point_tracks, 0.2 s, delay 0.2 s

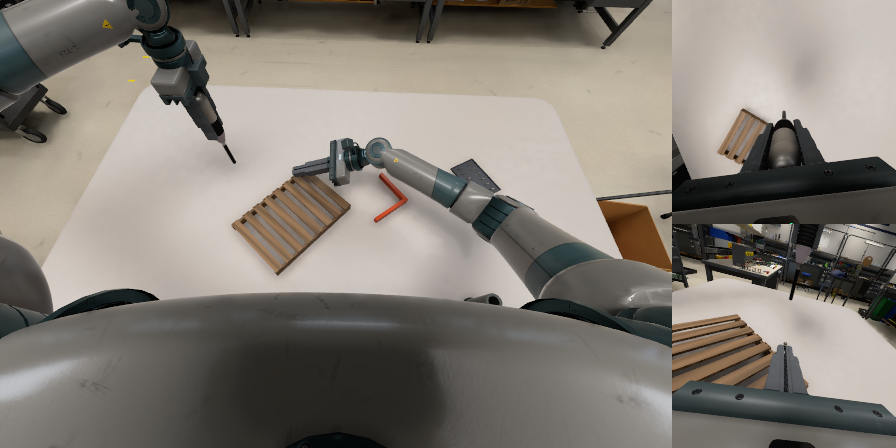R -120 -163 759, -93 11 36, 2 -94 35, 2. L -303 -238 606, 0 41 91, 6 -91 41, 36. Base. Camera 707, 0 -42 -91
0: (332.1, 162.8, 0.717)
1: (296.2, 173.7, 0.756)
2: (296.7, 167.5, 0.763)
10: (186.0, 81.3, 0.497)
11: (215.7, 118.6, 0.618)
12: (209.6, 135.6, 0.594)
base: (0.000, 0.000, 0.000)

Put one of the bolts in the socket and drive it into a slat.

0: (298.0, 166.6, 0.734)
1: (260.0, 172.0, 0.749)
2: (261.3, 165.5, 0.759)
10: (185.5, 80.9, 0.495)
11: (213.5, 123.6, 0.609)
12: (211.4, 129.7, 0.600)
